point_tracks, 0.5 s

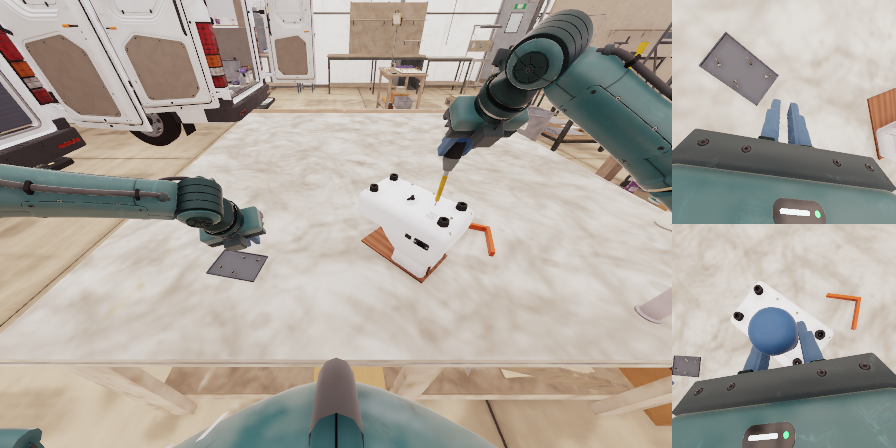R 245 -156 468, -1 22 98, 100 -1 1, 36. L -202 39 536, 2 34 94, 96 -25 7, 12. Base. Head 0 40. Camera 528, 0 -77 -64
0: (492.6, 106.3, 0.351)
1: (439.3, 148.2, 0.467)
2: (465.7, 148.1, 0.468)
10: (226.8, 221.8, 0.423)
11: (257.2, 237.6, 0.537)
12: (244.1, 241.0, 0.535)
base: (0.000, 0.000, 0.000)
head: (0.001, 0.698)

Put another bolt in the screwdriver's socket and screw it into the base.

0: (491.6, 109.4, 0.354)
1: (441.1, 150.2, 0.471)
2: (462.9, 150.0, 0.471)
10: (210.1, 222.1, 0.485)
11: (235.9, 250.2, 0.581)
12: (223.1, 254.5, 0.572)
